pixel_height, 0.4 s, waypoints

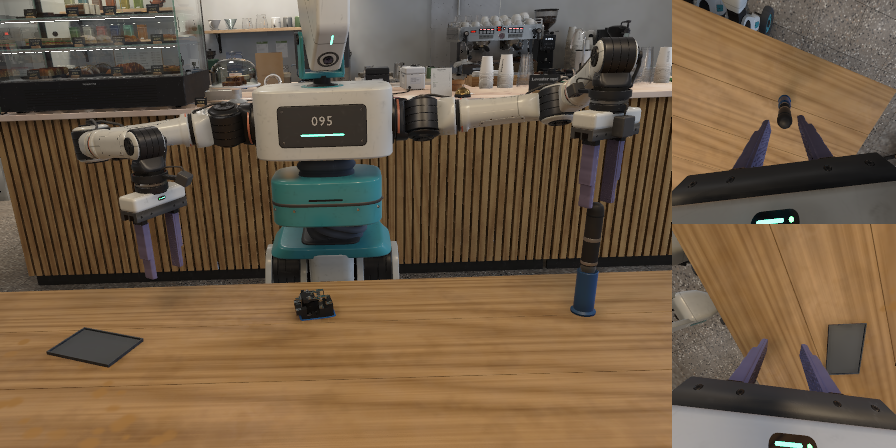R -375 444 1055, 1 100 0, -52 0 -85, 60. L 483 312 999, 0 100 0, 88 1 48, 50. Base. Camera 552, -1 33 95, 100 4 0

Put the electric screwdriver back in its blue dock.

R163265108 L597185265500500500500 B500500500
